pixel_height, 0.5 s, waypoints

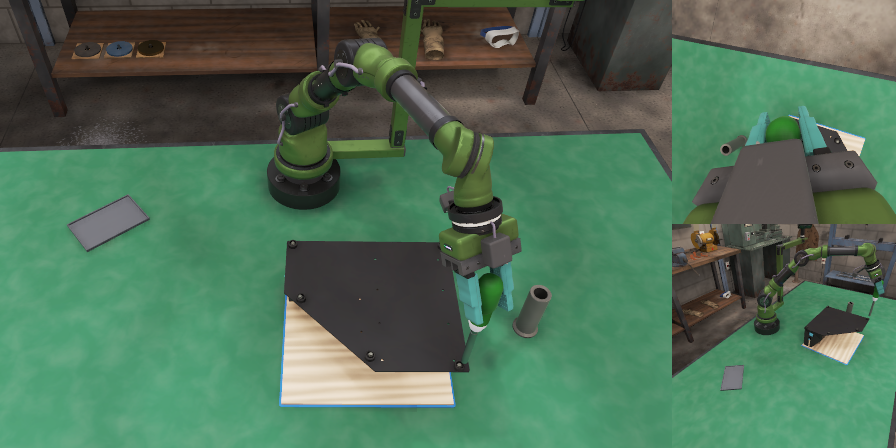R 228 694 483, 23 86 -45, -89 0 -45, 40. Camera 1005, 2 74 67, 100 -3 0

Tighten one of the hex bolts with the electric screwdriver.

R485308309500501500490
